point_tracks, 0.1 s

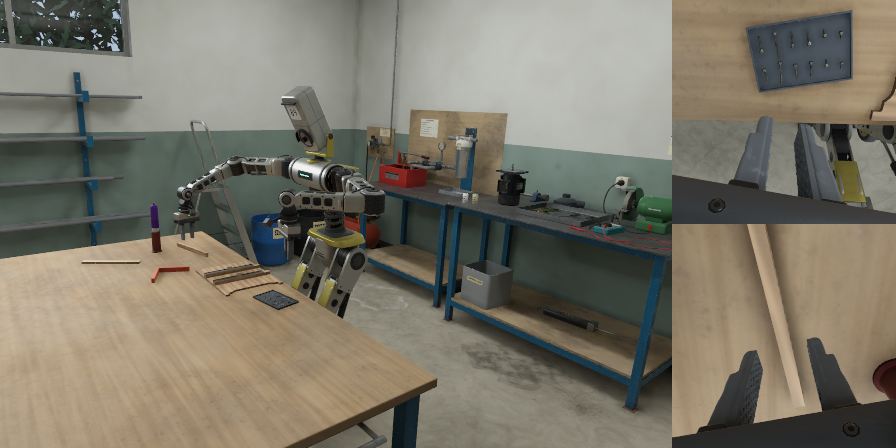R -706 60 2265, -2 97 25, -64 18 -75, 39. L -168 112 1698, -2 97 25, -42 -24 88, 20. Base. Camera 708, 3 -97 -25
0: (185.3, 211.0, 2.235)
1: (192.0, 234.4, 2.287)
2: (181.3, 236.8, 2.243)
10: (288.0, 221.8, 1.667)
11: (286.2, 252.7, 1.715)
12: (289.9, 256.0, 1.681)
base: (0.000, 0.000, 0.000)

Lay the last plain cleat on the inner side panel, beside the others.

0: (185.0, 210.8, 2.238)
1: (191.8, 234.1, 2.290)
2: (180.9, 236.5, 2.247)
10: (288.0, 221.7, 1.667)
11: (286.2, 252.6, 1.715)
12: (289.9, 255.9, 1.680)
